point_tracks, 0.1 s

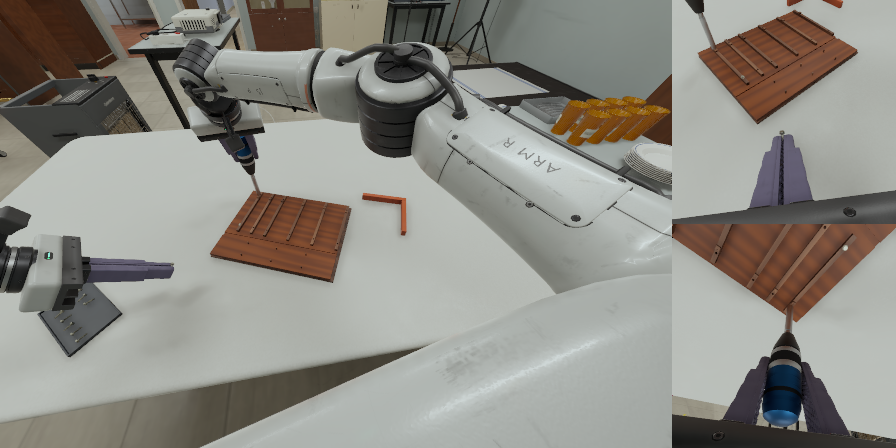R -236 -182 586, -15 18 97, -96 23 -19, 37. L -348 94 454, 55 18 82, 67 49 -56, 2. Base. Head -20 50. Camera 491, 0 -64 -77
0: (230.7, 126.2, 0.469)
1: (255.8, 151.7, 0.591)
2: (233.1, 155.4, 0.580)
10: (74.7, 268.9, 0.356)
11: (164.7, 272.9, 0.448)
12: (162.1, 266.4, 0.460)
base: (0.000, 0.000, 0.000)
head: (-0.348, 0.874)

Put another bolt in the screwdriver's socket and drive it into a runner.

0: (231.6, 128.6, 0.473)
1: (254.4, 153.8, 0.594)
2: (235.8, 156.9, 0.585)
10: (97.8, 269.1, 0.366)
11: (184.3, 266.3, 0.452)
12: (181.8, 260.2, 0.463)
